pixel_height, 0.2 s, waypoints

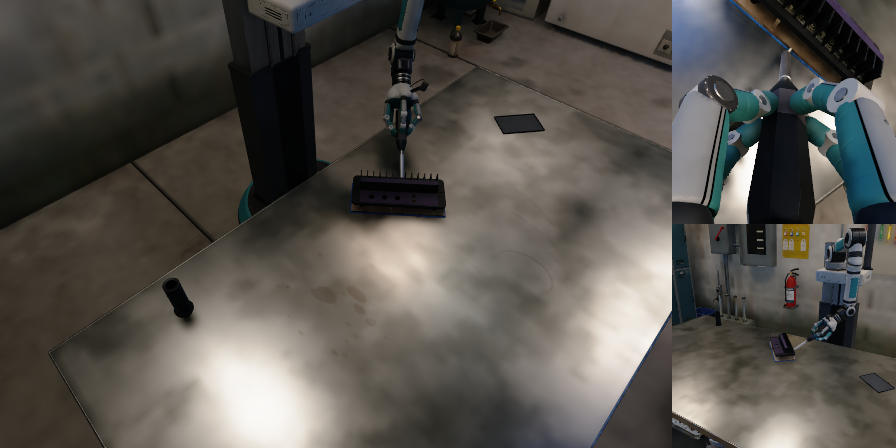R 196 880 1125, -2 59 -81, -95 23 20, 26, tips 0 -21 144, 20 -7 144, 12 16 145, -12 18 145, -21 -7 145. Base. Camera 973, -1 76 65, 100 1 0

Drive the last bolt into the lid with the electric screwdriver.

R400130096500500500485t501526483i461508467m476471472r529473468l540507467 B500500500
